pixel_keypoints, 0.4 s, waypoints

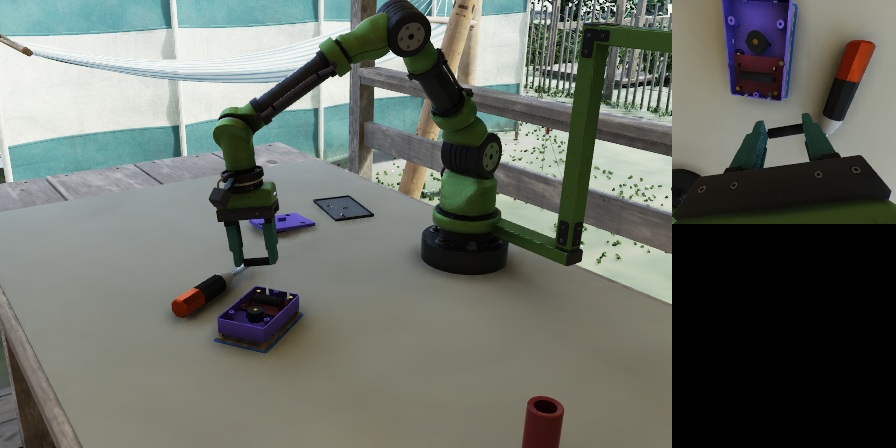R -136 55 1174, 12 94 31, -99 7 15, 49. Camera 548, 1 -94 -35

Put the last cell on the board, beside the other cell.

R412477432441586428406582441
